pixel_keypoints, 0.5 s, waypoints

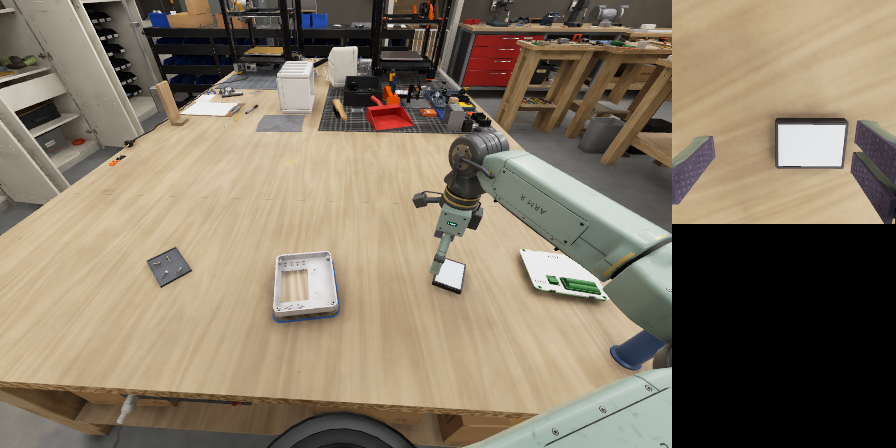R 237 65 620, -1 75 66, 44 -59 67, 106. Base. Camera 562, 0 -75 -66

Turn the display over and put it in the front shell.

R617480500 B509444500
